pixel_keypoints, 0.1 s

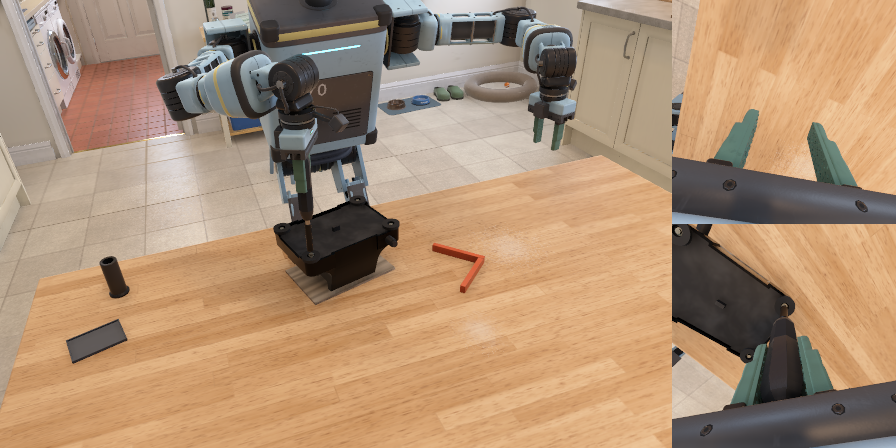R -64 -83 1046, 5 85 52, -18 52 -83, 29. L 556 -218 1395, 8 84 53, 46 44 -77, 51. Base. Camera 1550, -7 -84 -53

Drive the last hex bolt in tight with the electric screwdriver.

R467352507471434493469441516 L714310501718382500698369500 B500500500
